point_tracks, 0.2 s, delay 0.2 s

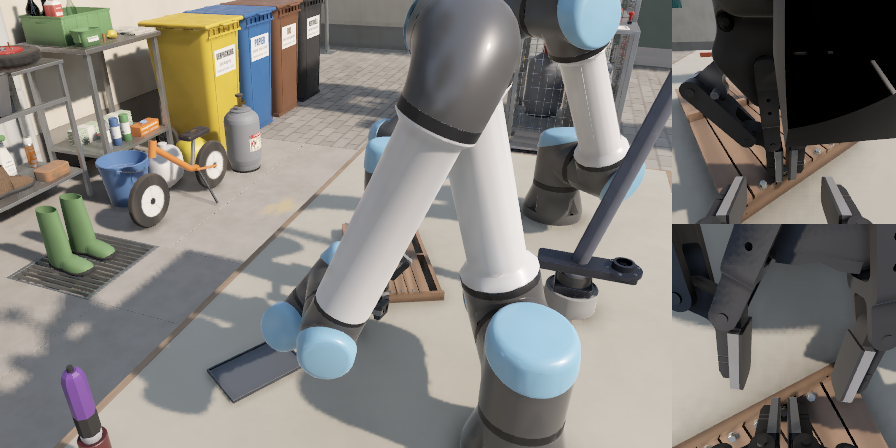R 90 118 1147, 0 89 46, -90 -20 38, 5. L 63 137 1111, 52 -8 85, 84 24 -49, 54. Camera 1454, -2 -88 -47
0: (381.6, 229.0, 1.091)
1: (385.3, 282.8, 1.142)
2: (373.9, 279.9, 1.152)
10: (335.7, 305.5, 1.009)
11: (384.0, 298.9, 1.093)
12: (351.1, 287.3, 1.129)

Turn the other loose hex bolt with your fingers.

0: (383.2, 238.0, 1.103)
1: (386.1, 290.4, 1.155)
2: (376.9, 288.2, 1.162)
10: (335.7, 305.6, 1.009)
11: (384.0, 299.0, 1.093)
12: (351.1, 287.5, 1.129)
